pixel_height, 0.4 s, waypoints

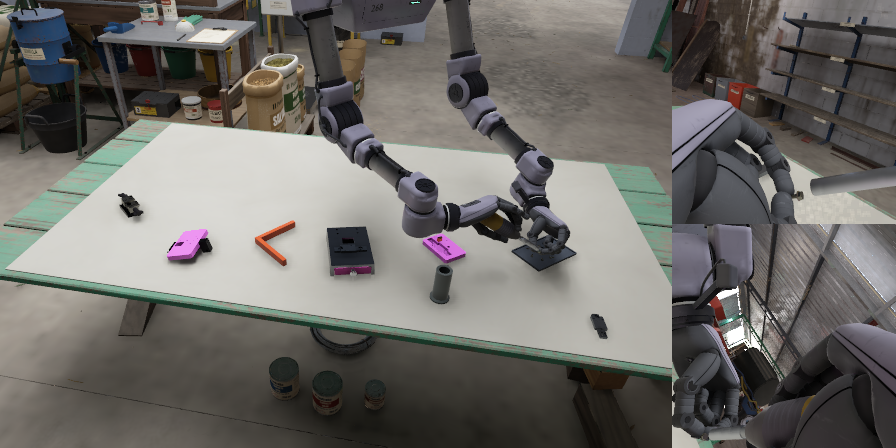R 414 657 916, 81 54 -22, 58 -71 40, 25, tips 15 21 124, 22 63 125, 5 60 125, -11 55 122, -36 83 110. L 511 739 920, -42 56 -72, -72 28 64, 0, tips 16 -41 108, 21 -52 109, 5 -45 64, -12 -42 57, -28 -39 52. Base. Camera 827, 1 58 82, 100 -1 0

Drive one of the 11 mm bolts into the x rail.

R510228171500500500486t505539485i498474488m500487493r500500500l500500500 L542255089500501499500t501497499i500503498m500500500r500501501l500501501 B501502500
